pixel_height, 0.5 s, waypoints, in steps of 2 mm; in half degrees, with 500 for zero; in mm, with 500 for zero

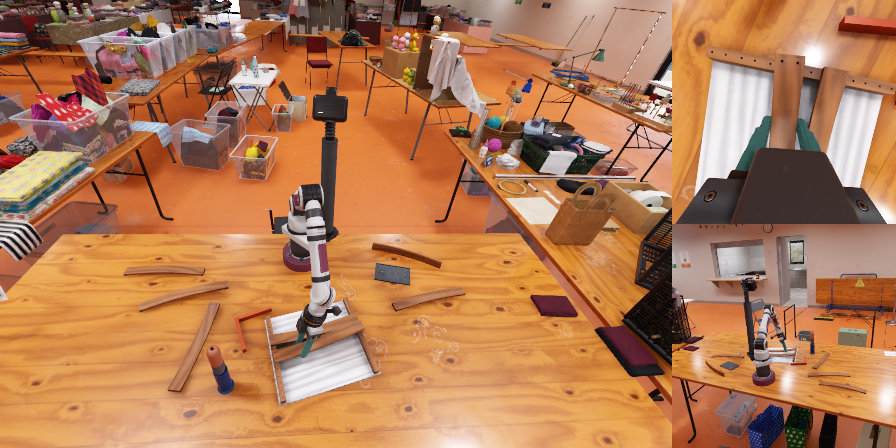R -66 932 532, -25 96 -11, -41 0 91, 37. Camera 979, 3 62 78, 100 -5 0

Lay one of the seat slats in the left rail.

R301347021501501499490
